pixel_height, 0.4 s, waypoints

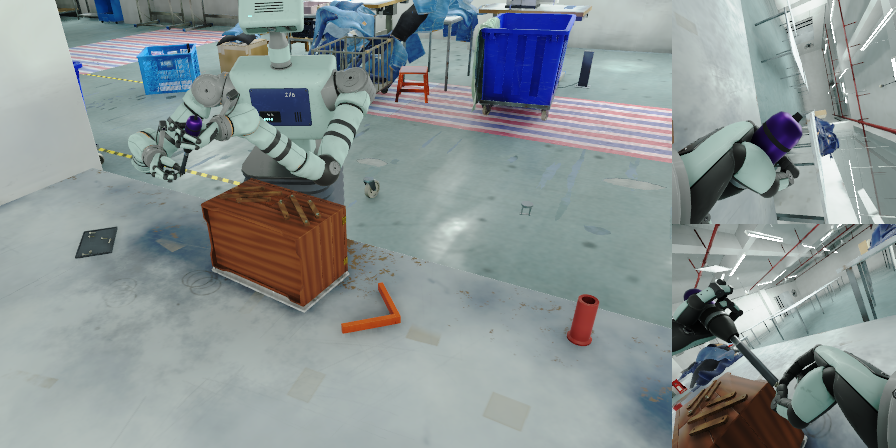R -408 517 1197, 92 27 -30, -31 0 -95, 0, tips 15 35 90, 16 46 91, 6 38 53. L -393 370 1128, -88 -39 -27, -5 -48 87, 0, tips 11 -37 96, 17 -27 97, 5 -37 69. Base. Camera 750, -2 49 87, 100 4 0

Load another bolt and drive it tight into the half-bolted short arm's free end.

R182175233t501511493i502491494m500500500 L170119391476489495500t514485494i504518485m500501493 B500500500
